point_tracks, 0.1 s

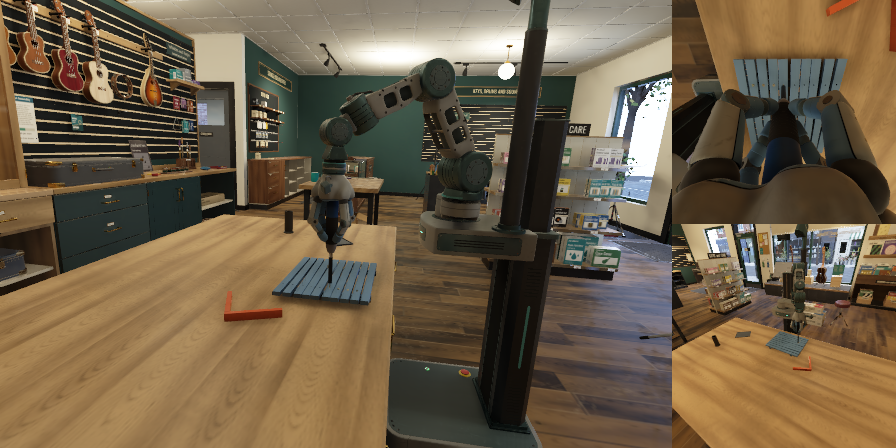R -12 29 927, -4 98 21, -57 -20 80, 25, tips 0 -23 155, 22 0 156, 0 21 155, -22 0 156. Base. Camera 398, 4 -98 -21
0: (332.2, 188.2, 0.902)
1: (335.3, 235.8, 0.909)
2: (325.7, 232.1, 0.945)
3: (0.000, -0.023, 0.155)
4: (0.022, 0.000, 0.156)
5: (0.000, 0.021, 0.155)
6: (-0.022, 0.000, 0.156)
base: (0.000, 0.000, 0.000)

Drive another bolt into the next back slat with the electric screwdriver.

0: (331.8, 188.6, 0.902)
1: (333.3, 235.6, 0.915)
2: (326.8, 233.0, 0.939)
3: (0.001, -0.010, 0.149)
4: (-0.006, 0.000, 0.138)
5: (0.004, -0.004, 0.140)
6: (0.005, 0.000, 0.140)
